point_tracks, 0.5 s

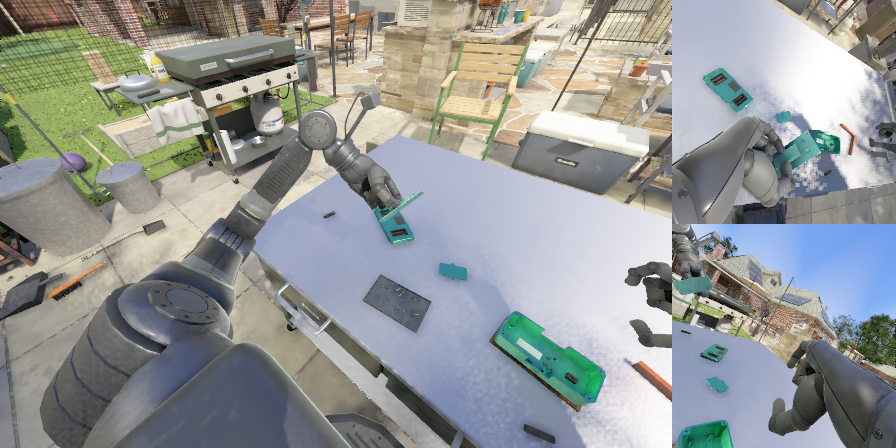R 460 123 392, -18 11 98, -3 -99 10, 31, tips 15 15 108, 16 79 108, 6 44 74, -10 40 66, -21 39 60. L 128 -28 494, 51 82 -25, -49 5 -87, 5, tips 18 -32 107, 18 -60 108, 6 -45 63, -10 -43 56, -22 -42 51. Base. Head 42 42. Camera 603, -4 -71 -70
0: (769.2, 322.0, 0.275)
1: (628.1, 317.3, 0.390)
2: (623.2, 284.0, 0.395)
3: (0.015, 0.015, 0.108)
4: (0.016, 0.079, 0.108)
5: (0.006, 0.044, 0.074)
6: (-0.010, 0.040, 0.066)
7: (-0.021, 0.039, 0.060)
10: (366.4, 163.2, 0.524)
11: (397.6, 209.0, 0.483)
12: (400.9, 209.0, 0.505)
13: (0.018, -0.032, 0.107)
14: (0.018, -0.060, 0.108)
15: (0.006, -0.045, 0.063)
16: (-0.010, -0.043, 0.056)
17: (-0.022, -0.042, 0.051)
base: (0.000, 0.000, 0.000)
head: (0.732, 0.734)

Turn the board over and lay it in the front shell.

0: (738.7, 295.5, 0.294)
1: (603.1, 295.3, 0.406)
2: (598.4, 264.2, 0.406)
5: (0.006, 0.043, 0.074)
10: (403.5, 192.2, 0.536)
11: (449.4, 221.6, 0.455)
12: (450.7, 225.6, 0.470)
13: (0.018, -0.039, 0.103)
14: (0.019, -0.051, 0.103)
15: (0.006, -0.044, 0.063)
16: (-0.011, -0.043, 0.056)
17: (-0.021, -0.041, 0.052)
